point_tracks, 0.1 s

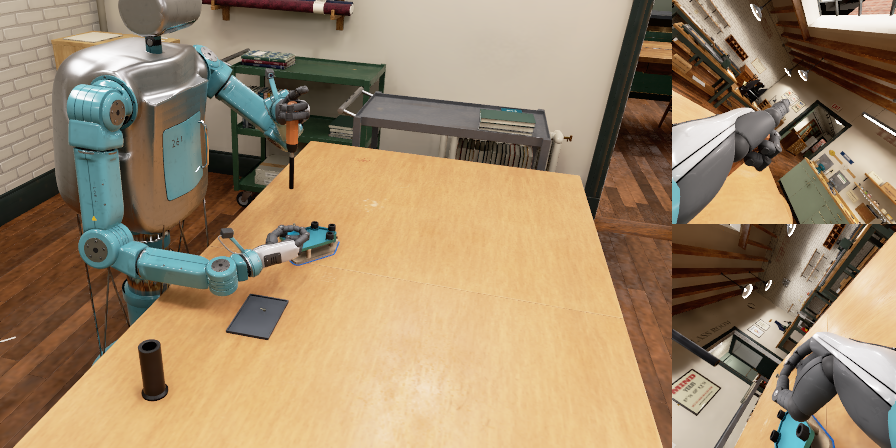R -99 6 1405, 28 -59 76, 96 16 -22, 0, tips 18 41 105, 19 54 107, 6 45 63. L -129 -239 1252, -43 28 -86, -90 -17 39, 0, tips 65 -95 80, 23 -37 62, 5 -34 58. Base. Camera 783, 4 -89 -45
0: (276.7, 257.0, 1.314)
1: (290.3, 225.0, 1.407)
2: (298.1, 226.3, 1.403)
3: (0.018, 0.041, 0.105)
4: (0.019, 0.054, 0.107)
5: (0.006, 0.045, 0.063)
10: (301.8, 106.4, 1.356)
11: (271.2, 111.7, 1.256)
12: (279.2, 112.6, 1.248)
13: (0.065, -0.095, 0.080)
14: (0.023, -0.037, 0.062)
15: (0.005, -0.034, 0.058)
base: (0.000, 0.000, 0.000)

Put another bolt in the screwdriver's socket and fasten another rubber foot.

0: (272.8, 256.3, 1.316)
1: (290.4, 224.9, 1.408)
2: (298.1, 226.5, 1.402)
3: (0.018, 0.045, 0.103)
4: (0.020, 0.050, 0.105)
10: (301.1, 116.0, 1.350)
11: (274.3, 123.3, 1.247)
12: (282.7, 124.1, 1.240)
13: (0.064, -0.095, 0.079)
14: (0.022, -0.040, 0.059)
15: (0.005, -0.039, 0.054)
